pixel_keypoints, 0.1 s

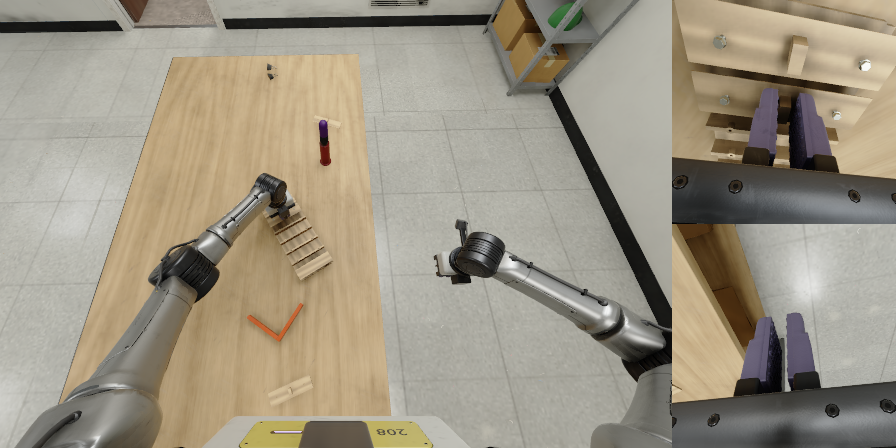R 301 126 662, 0 36 93, 100 0 1, 9. L -194 -41 882, 2 39 92, 85 -49 19, 14. Base. Head 0 69. Camera 1612, 0 -37 -93

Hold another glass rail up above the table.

R629552500600566500613566500 L437453472
